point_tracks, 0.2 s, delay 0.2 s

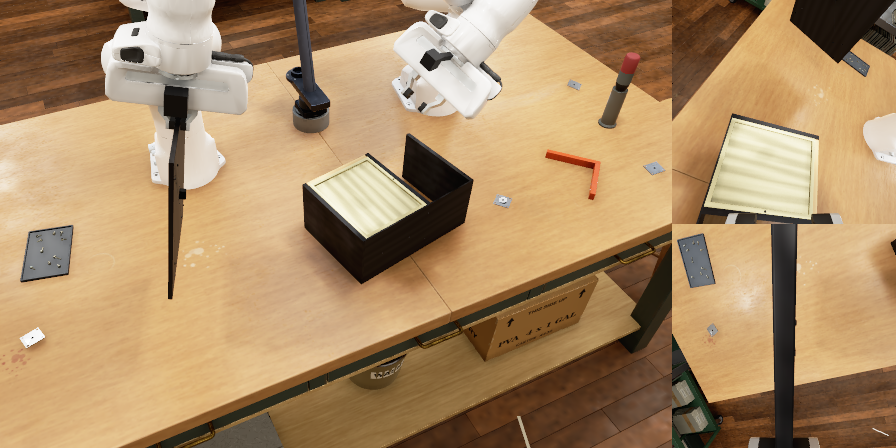R -241 -157 931, -20 70 69, 98 8 20, 7. L 150 -230 1126, -66 70 27, -66 -71 24, 30. Camera 998, 0 -70 -71
0: (178.7, 50.0, 0.849)
1: (168.0, 119.3, 0.929)
2: (186.2, 121.3, 0.934)
10: (462.5, 47.4, 1.094)
11: (406.7, 89.2, 1.132)
12: (425.5, 107.2, 1.120)

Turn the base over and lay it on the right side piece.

0: (202.5, 22.5, 0.852)
1: (212.0, 96.1, 0.937)
2: (225.2, 93.7, 0.940)
10: (445.7, 57.8, 1.099)
11: (386.3, 93.2, 1.125)
12: (402.1, 110.6, 1.102)
